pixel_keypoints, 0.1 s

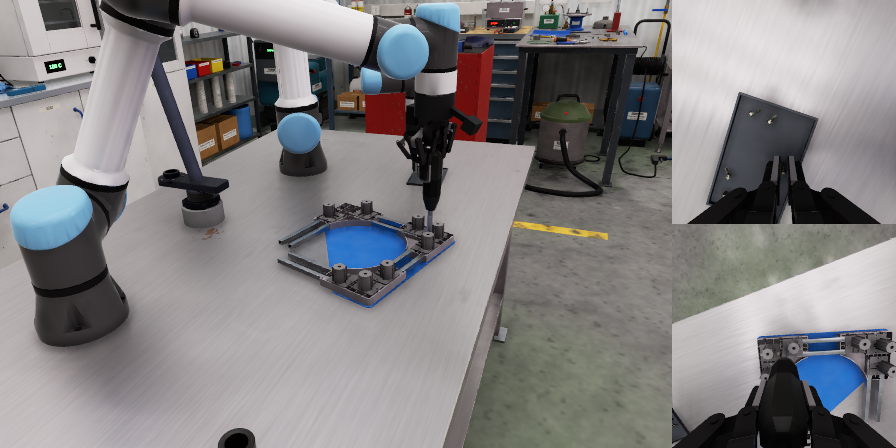R 189 -112 996, 4 89 45, -70 35 -63, 34. L 236 -172 1442, 5 92 38, -100 4 3, 7. Camera 1283, -4 -90 -43

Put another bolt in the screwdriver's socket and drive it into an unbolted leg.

R596325501600411497587420503 L581347500574410500586409500
